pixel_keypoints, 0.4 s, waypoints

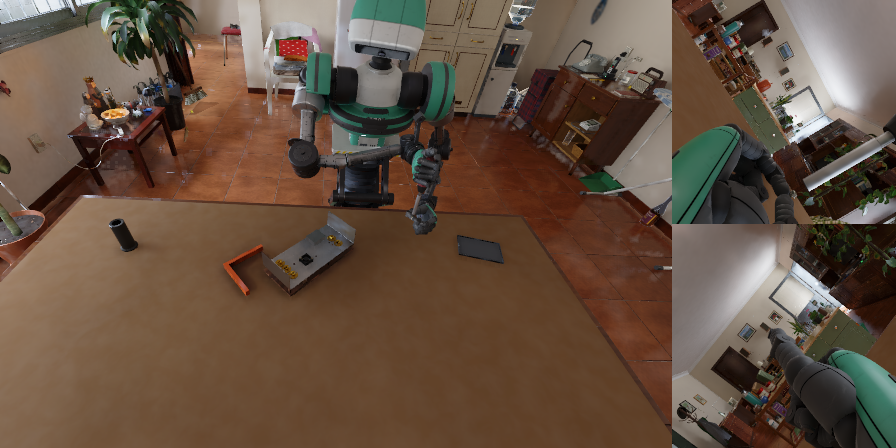R 296 -134 787, 72 44 -54, -69 35 -63, 0, tips 65 95 80, 22 35 67, 5 32 57, -11 29 52, -27 35 66. L 232 -13 948, -83 13 -55, -51 -57 64, 0, tips 18 -39 106, 19 -51 107, 6 -44 70, -10 -41 63, -22 -40 57. Base. Camera 1515, 7 -73 -68

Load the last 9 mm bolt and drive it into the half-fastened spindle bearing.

R574399499615420500611422500t499501500i500501496m500503499r499502498l500502497 L600483493572488495576493495t500495498i501505498m500500494r500500495l501499497 B500500500
